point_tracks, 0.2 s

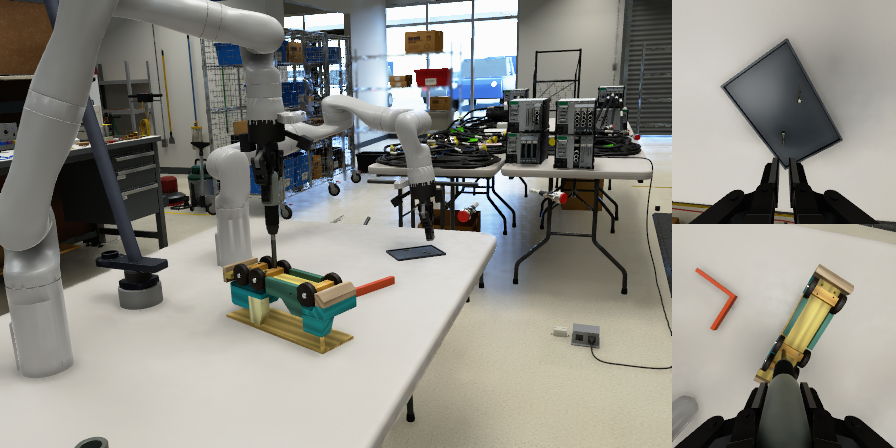R -138 -70 1250, 3 97 24, -23 24 -94, 35. L 268 21 1720, 18 96 20, 27 -24 93, 10. Camera 509, -4 -97 -24
0: (265.6, 131.4, 1.221)
1: (273.3, 186.9, 1.276)
2: (264.4, 191.9, 1.225)
10: (422.3, 189.3, 1.696)
11: (429.1, 228.9, 1.734)
12: (427.8, 231.5, 1.706)

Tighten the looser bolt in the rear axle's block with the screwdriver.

0: (265.5, 127.9, 1.220)
1: (272.3, 184.1, 1.270)
2: (265.0, 188.1, 1.227)
